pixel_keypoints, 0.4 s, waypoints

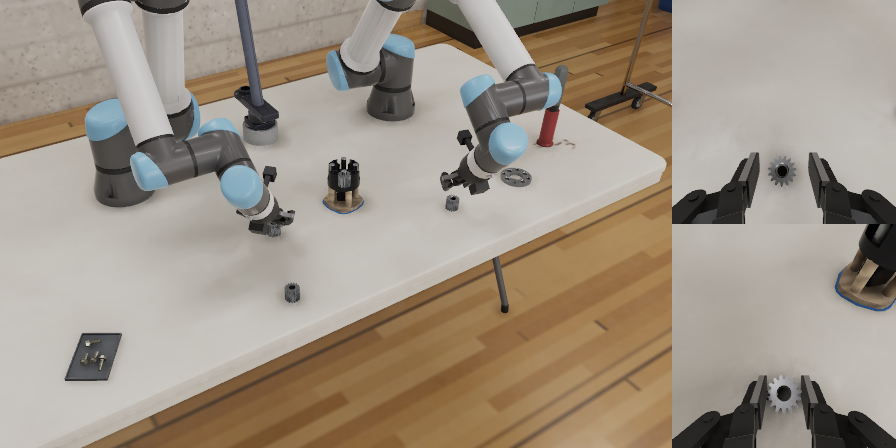R -148 -10 1545, 13 23 97, 98 15 -16, 32. L 294 -99 1613, -20 24 95, 95 -18 24, 46. Camera 985, 1 -79 -61

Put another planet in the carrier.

R429447488432467488448469490
